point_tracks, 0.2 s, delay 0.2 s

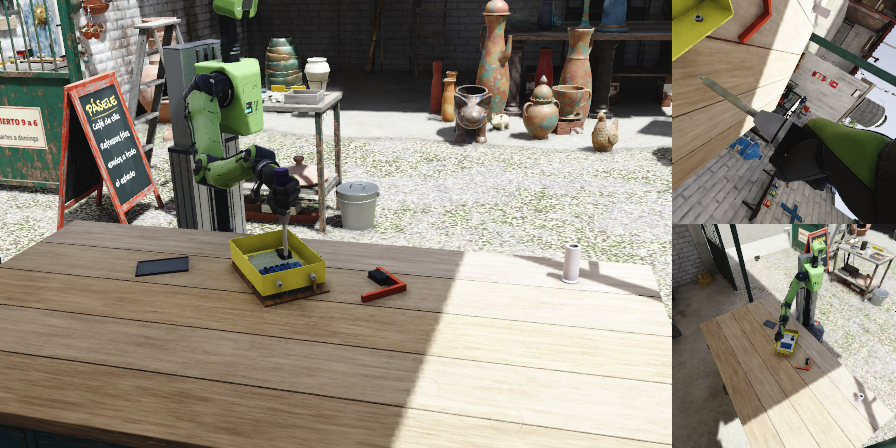R -145 -41 1625, -23 49 -84, 97 18 -16, 0, tips 36 65 102, 20 34 72, 5 34 71, -9 30 67. Base. Camera 1590, -3 -93 -37
0: (288.3, 183.2, 1.726)
1: (269.6, 204.9, 1.627)
2: (277.7, 206.4, 1.624)
3: (0.036, 0.065, 0.102)
4: (0.020, 0.034, 0.072)
5: (0.005, 0.034, 0.071)
6: (-0.009, 0.030, 0.067)
base: (0.000, 0.000, 0.000)

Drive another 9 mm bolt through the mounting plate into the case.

0: (277.9, 182.6, 1.735)
1: (257.2, 204.5, 1.637)
2: (265.2, 206.0, 1.633)
3: (0.033, 0.073, 0.097)
4: (0.022, 0.045, 0.055)
5: (0.005, 0.042, 0.056)
6: (-0.009, 0.040, 0.050)
